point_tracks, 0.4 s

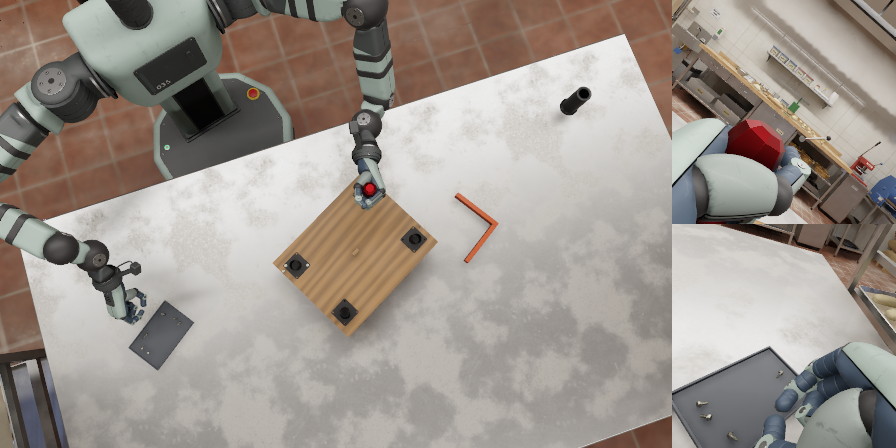R -463 204 1317, 46 22 86, -25 96 -11, 0, tips 15 30 91, 15 49 92, 5 36 62, -8 33 55. L 38 -31 1145, -60 77 -21, -80 -58 17, 0, tips 30 -55 86, 16 -29 61, 5 -28 60, -7 -25 56. Base. Camera 1418, 0 -15 -99
0: (102.4, 302.3, 1.215)
1: (144.8, 303.2, 1.319)
2: (142.3, 311.3, 1.316)
3: (0.015, 0.030, 0.091)
4: (0.015, 0.049, 0.092)
5: (0.005, 0.036, 0.062)
6: (-0.008, 0.033, 0.055)
10: (386.6, 165.5, 1.170)
11: (349.4, 205.4, 1.147)
12: (357.1, 210.9, 1.143)
13: (0.030, -0.055, 0.086)
14: (0.016, -0.029, 0.061)
15: (0.005, -0.028, 0.060)
16: (-0.007, -0.025, 0.056)
base: (0.000, 0.000, 0.000)

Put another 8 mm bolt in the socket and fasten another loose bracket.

0: (104.6, 304.2, 1.265)
1: (146.2, 305.9, 1.367)
2: (143.4, 313.5, 1.365)
3: (0.015, 0.031, 0.091)
4: (0.015, 0.048, 0.092)
5: (0.005, 0.036, 0.063)
6: (-0.008, 0.034, 0.055)
10: (386.4, 166.2, 1.177)
11: (349.5, 205.8, 1.152)
12: (357.1, 211.2, 1.149)
13: (0.029, -0.062, 0.081)
14: (0.018, -0.037, 0.045)
15: (0.004, -0.038, 0.050)
16: (-0.008, -0.035, 0.043)
